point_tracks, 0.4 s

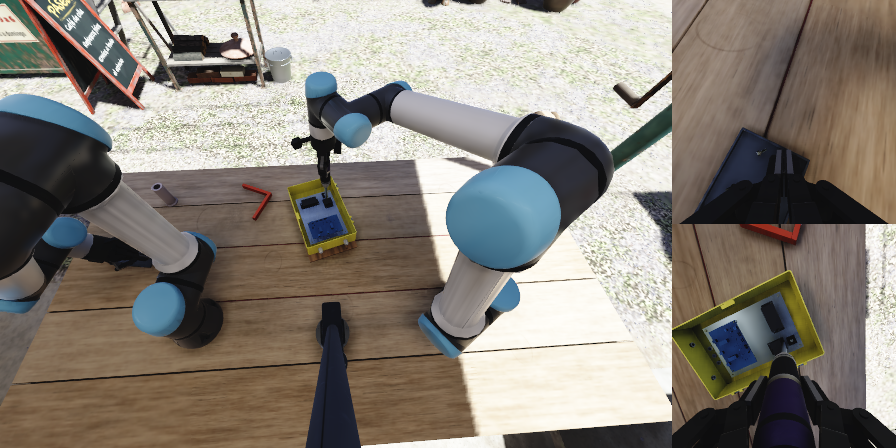R -37 -185 834, 0 50 87, 9 -86 50, 44. L -668 110 865, 43 30 85, 35 81 -46, 2. Camera 847, 0 -50 -87
0: (322.4, 138.3, 0.730)
1: (322.7, 174.4, 0.818)
2: (324.9, 159.8, 0.850)
10: (97.2, 247.4, 0.763)
11: (140.2, 257.8, 0.860)
12: (140.2, 252.3, 0.870)

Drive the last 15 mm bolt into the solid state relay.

0: (322.3, 139.9, 0.734)
1: (322.9, 174.6, 0.824)
2: (324.7, 162.1, 0.852)
10: (97.2, 247.4, 0.763)
11: (140.2, 257.5, 0.860)
12: (140.2, 252.5, 0.870)
